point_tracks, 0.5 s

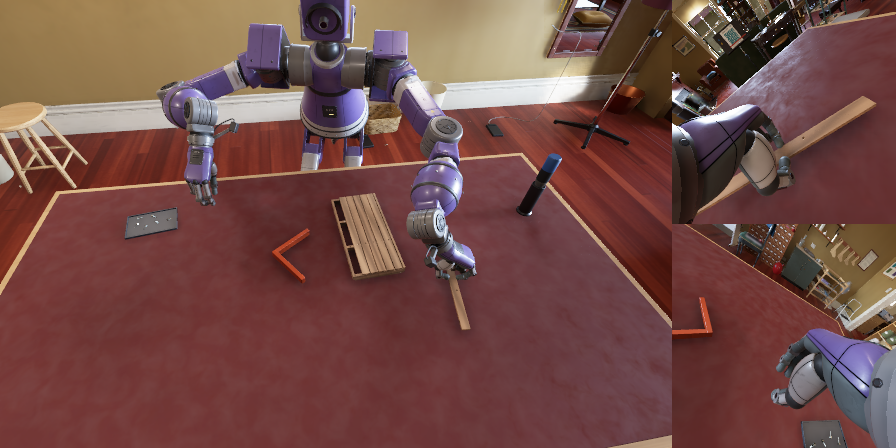R -346 -78 953, -2 68 73, -10 73 -68, 27, tips 15 26 125, 24 68 126, 7 68 126, -10 40 66. L 307 147 915, -2 69 73, -100 -1 -1, 7, tips 17 -32 106, 18 -63 107, 6 -45 63, -10 -43 56. Base. Camera 789, 2 -68 -73
0: (198.8, 159.7, 0.865)
1: (213.5, 189.3, 0.969)
2: (207.7, 200.6, 0.937)
3: (0.015, 0.026, 0.125)
4: (0.024, 0.068, 0.126)
5: (0.007, 0.068, 0.126)
6: (-0.010, 0.040, 0.066)
10: (462.9, 249.6, 0.827)
11: (445.0, 277.9, 0.915)
12: (455.1, 278.0, 0.915)
13: (0.017, -0.032, 0.106)
14: (0.018, -0.063, 0.107)
15: (0.006, -0.045, 0.063)
16: (-0.010, -0.043, 0.056)
base: (0.000, 0.000, 0.000)

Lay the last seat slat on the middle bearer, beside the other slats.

0: (198.8, 159.7, 0.865)
1: (213.5, 189.4, 0.969)
2: (207.8, 200.6, 0.938)
4: (0.024, 0.067, 0.126)
6: (-0.010, 0.041, 0.065)
10: (424.2, 225.4, 0.818)
11: (413.8, 256.2, 0.906)
12: (421.5, 256.2, 0.905)
13: (0.018, -0.042, 0.101)
14: (0.020, -0.054, 0.102)
16: (-0.010, -0.042, 0.056)
